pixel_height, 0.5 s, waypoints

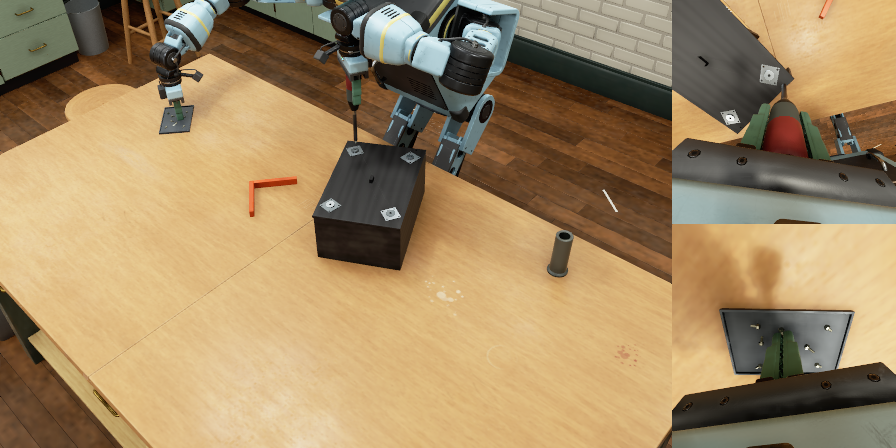R -568 1195 1881, 0 100 -1, 30 -1 -95, 2. L -9 927 1513, 0 100 0, -27 0 96, 36. Base. Camera 1210, -4 67 74, 100 6 0

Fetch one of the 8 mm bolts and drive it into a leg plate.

R180110040497504497499 L353096277500500500465
